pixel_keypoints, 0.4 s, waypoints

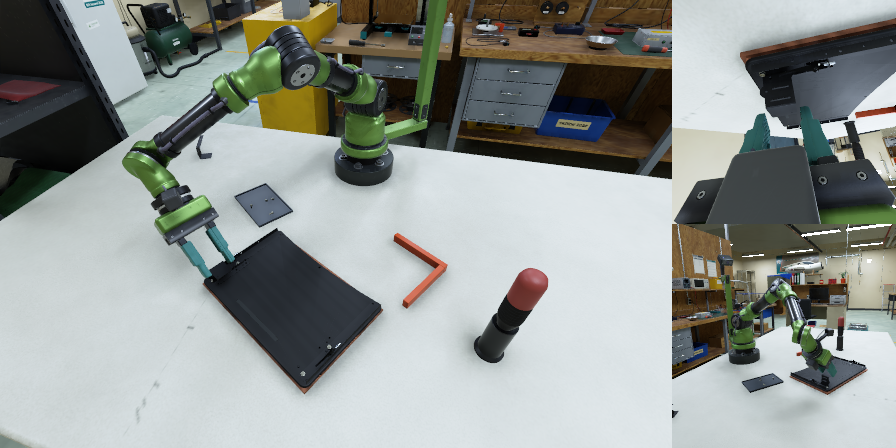R -225 75 610, 50 85 18, 69 -52 51, 39. Camera 542, -2 -73 -69

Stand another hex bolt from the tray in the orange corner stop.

R342469490366564491393538492
